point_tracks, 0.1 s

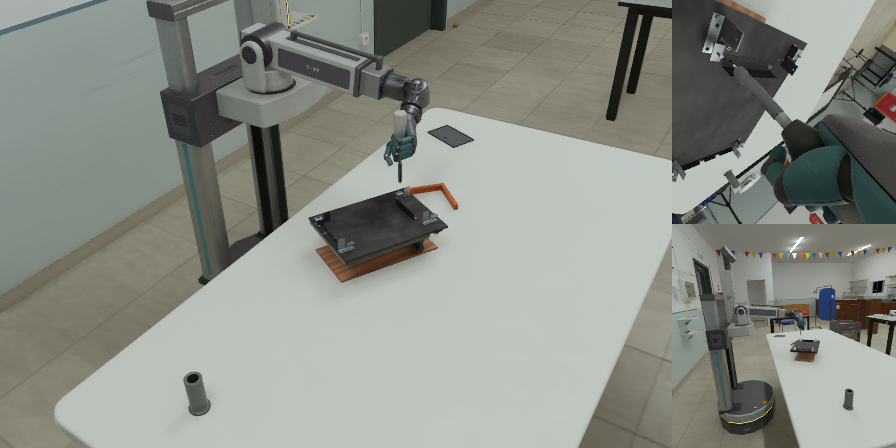R 126 -182 1750, -83 48 -29, 56 74 -37, 0, tips 37 65 101, 19 32 73, 6 29 74, -8 26 68, -21 27 68. Base. Camera 1103, -4 -82 -57
0: (417.2, 136.0, 1.784)
1: (379.7, 152.9, 1.753)
2: (384.0, 158.1, 1.746)
3: (0.037, 0.065, 0.101)
4: (0.019, 0.032, 0.073)
5: (0.006, 0.029, 0.074)
6: (-0.008, 0.026, 0.068)
7: (-0.021, 0.027, 0.068)
base: (0.000, 0.000, 0.000)

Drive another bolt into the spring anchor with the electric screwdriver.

0: (417.1, 135.7, 1.783)
1: (379.7, 153.0, 1.753)
2: (384.0, 158.2, 1.745)
3: (0.034, 0.071, 0.098)
4: (0.020, 0.030, 0.066)
5: (0.005, 0.028, 0.071)
6: (-0.008, 0.026, 0.058)
7: (-0.018, 0.028, 0.053)
